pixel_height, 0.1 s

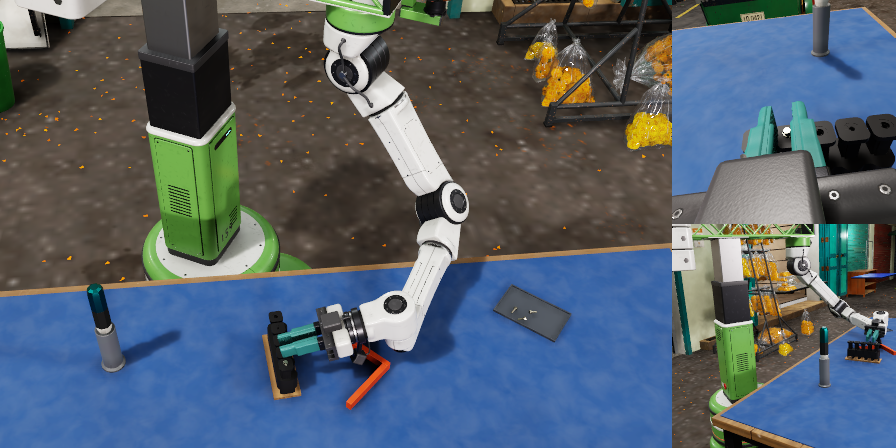R -43 1168 898, -96 21 -20, -22 -6 97, 16. Base. Camera 1275, 3 68 73, 100 -5 0

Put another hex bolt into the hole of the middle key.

R290335130501500498500 B500500500
